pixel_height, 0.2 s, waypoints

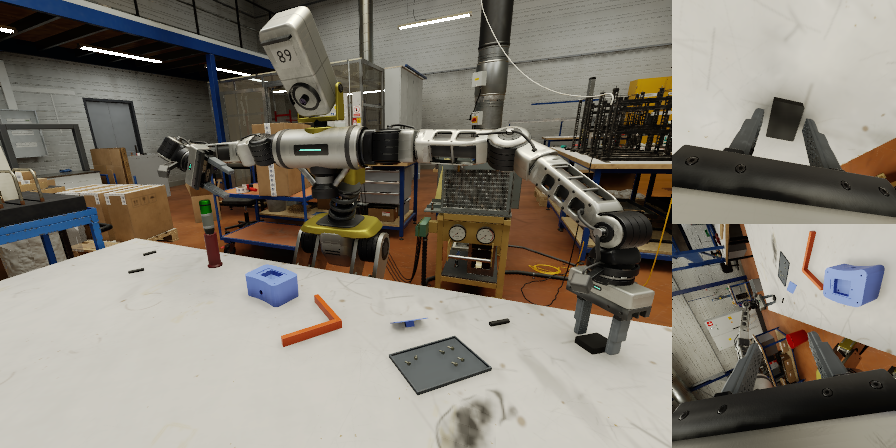R -297 114 828, 81 42 -41, -38 91 19, 60. L 466 386 500, 0 100 0, -19 0 98, 50. Base. Camera 406, -1 28 96, 100 5 0

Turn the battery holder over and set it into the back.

R225182293500500500500 L595337018500500500500
